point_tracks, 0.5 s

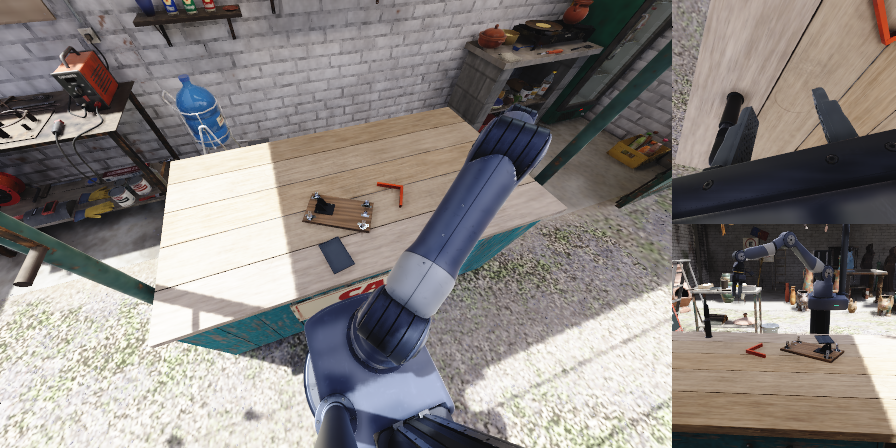R 505 -185 812, 6 43 90, -90 -38 24, 56. Base. Camera 1604, 0 -57 -82
0: (493.6, 147.6, 0.704)
1: (485.5, 175.3, 0.802)
2: (463.7, 168.6, 0.821)
base: (0.000, 0.000, 0.000)

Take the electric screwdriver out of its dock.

0: (508.0, 145.1, 0.691)
1: (499.2, 175.3, 0.784)
2: (477.2, 166.6, 0.809)
